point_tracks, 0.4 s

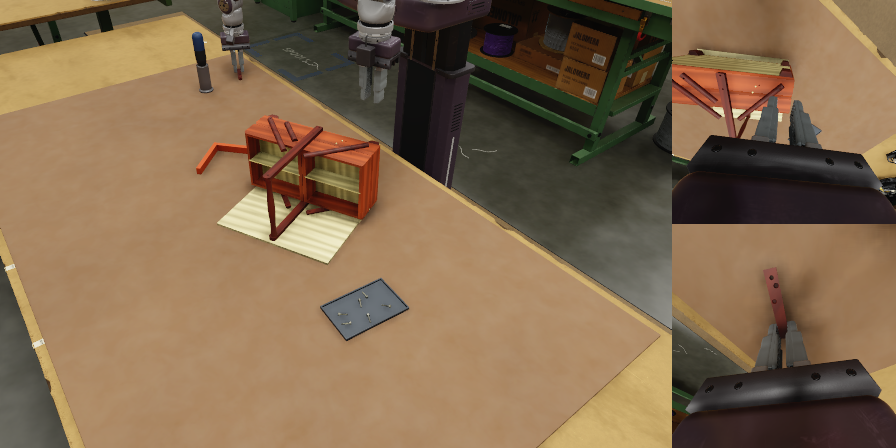R -345 -554 1880, 1 77 64, -98 13 -15, 12. L 77 -274 1121, 0 77 64, 85 33 -40, 20. Base. Camera 802, 0 -77 -64
0: (233.3, 33.0, 1.803)
1: (242.2, 66.3, 1.882)
2: (233.1, 67.1, 1.878)
10: (373.8, 36.8, 1.044)
11: (379.8, 95.5, 1.113)
12: (363.0, 91.0, 1.129)
base: (0.000, 0.000, 0.000)

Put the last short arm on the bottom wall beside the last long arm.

0: (230.0, 10.4, 1.755)
1: (237.9, 45.7, 1.833)
2: (231.3, 46.3, 1.830)
10: (373.9, 36.9, 1.044)
11: (379.8, 95.5, 1.113)
12: (363.0, 91.0, 1.129)
